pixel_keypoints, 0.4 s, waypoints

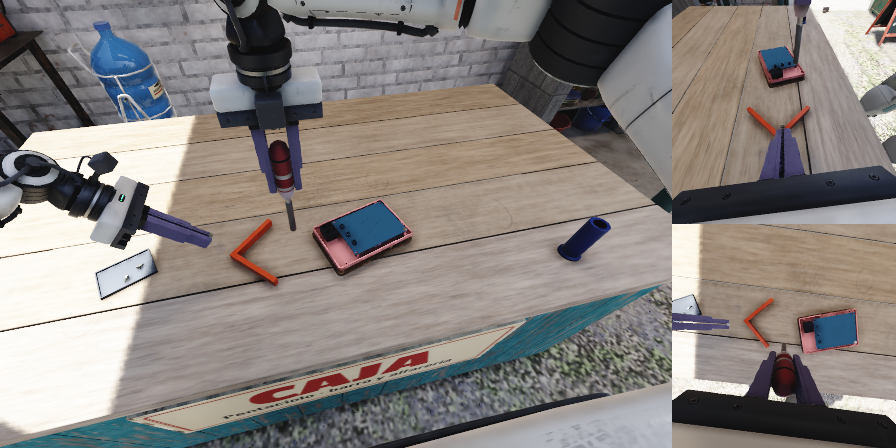R -84 -70 466, 0 64 76, 98 -15 12, 30. L -267 30 571, 68 38 63, 29 65 -70, 3. Base. Camera 554, 0 -65 -76

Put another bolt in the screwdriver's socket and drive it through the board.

R436331497442436502454434494 L352510555417528514417518506 B500500500
